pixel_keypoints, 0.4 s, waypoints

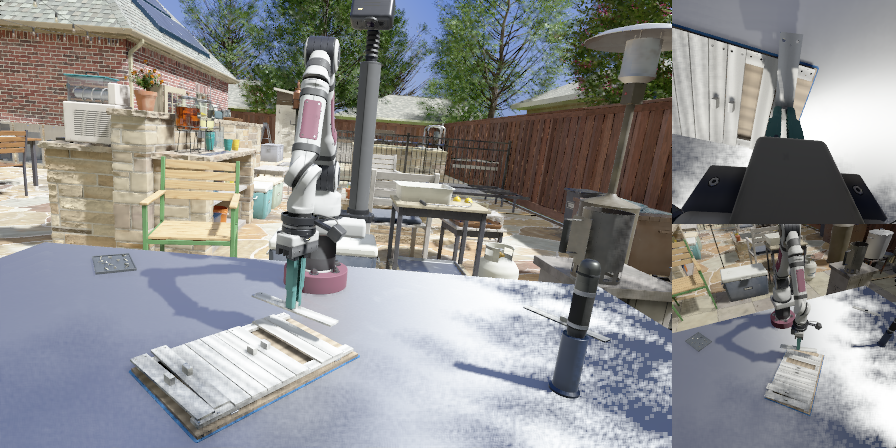R -82 149 809, -9 97 22, 54 -13 83, 7. Camera 396, 7 -97 -21

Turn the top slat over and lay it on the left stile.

R480548503472638507479633498
